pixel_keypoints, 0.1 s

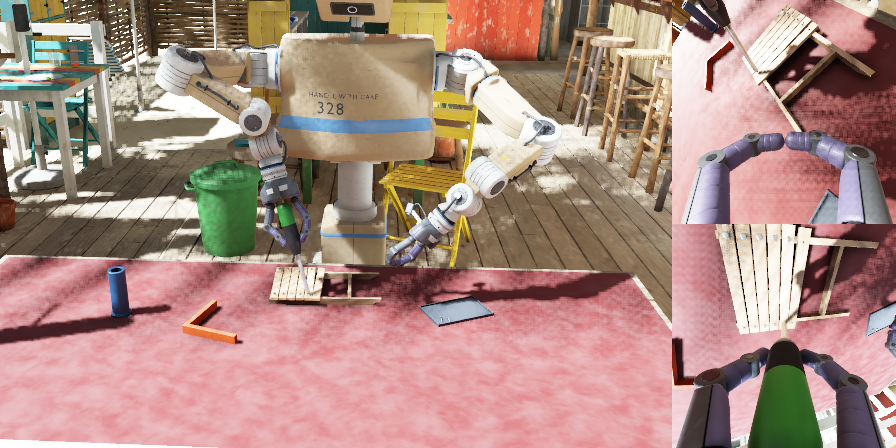R -103 36 1721, 27 96 6, 96 -26 -12, 28, tips 0 -22 145, 0 23 146. L 127 99 1708, -71 65 27, 48 16 86, 0, tips 0 9 128, 0 -7 127. Base. Camera 828, 0 -93 -37

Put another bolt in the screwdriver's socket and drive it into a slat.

R442446500449521499462515500t500526488i500461479 L595508482571569486562566487t500503502i500496503 B500500500
